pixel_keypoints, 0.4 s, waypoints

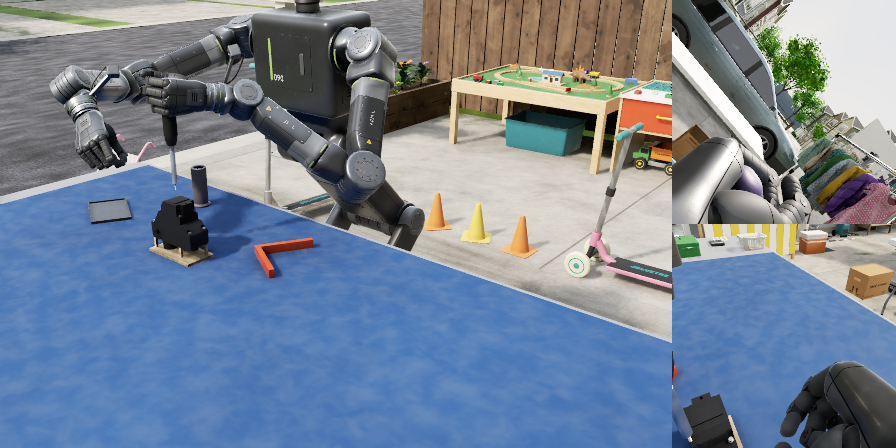R -454 -125 1553, 56 76 34, 5 37 -93, 0, tips 18 37 106, 18 57 108, 7 43 73, -10 40 66, -21 39 59. L -410 -297 1510, -96 -20 20, 25 -25 93, 0, tips 36 -63 103, 20 -36 69, 6 -35 69, -9 -31 64, -22 -33 58. Base. Camera 1423, 0 -93 -38

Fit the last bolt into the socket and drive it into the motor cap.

R255344496291411497289415497t500500500i500499500m500500500r500500499l500500500 L357304501307290502302291502t499498499i502491486m500491491r499490490l500493491 B500500500
